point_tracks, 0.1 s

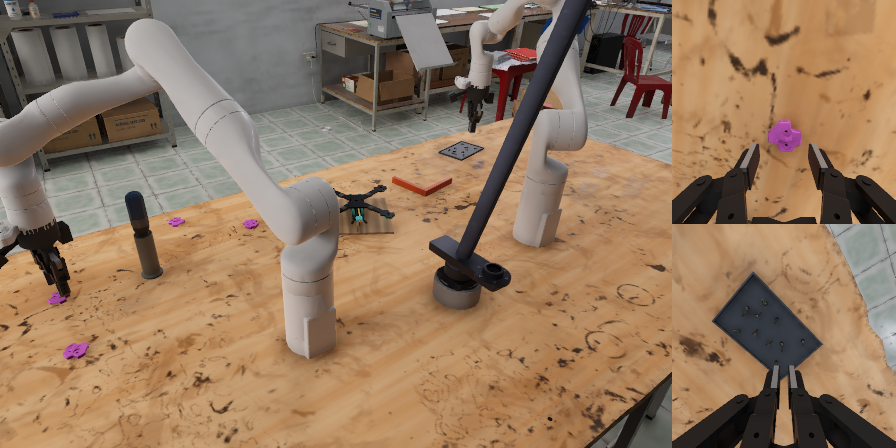R 480 -347 1703, 0 86 52, 1 -52 86, 8. L -589 120 1020, 1 86 51, -75 -33 57, 54. Camera 1433, 0 -86 -52
0: (476.6, 90.2, 1.641)
1: (472.4, 125.7, 1.691)
2: (470.5, 122.9, 1.715)
10: (36.7, 231.6, 0.958)
11: (48.1, 273.0, 1.041)
12: (62.9, 287.1, 0.999)

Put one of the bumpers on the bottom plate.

0: (476.7, 90.2, 1.641)
1: (472.4, 125.7, 1.691)
2: (470.5, 122.9, 1.716)
10: (37.9, 236.6, 0.964)
11: (48.9, 277.4, 1.047)
12: (63.8, 291.6, 1.005)
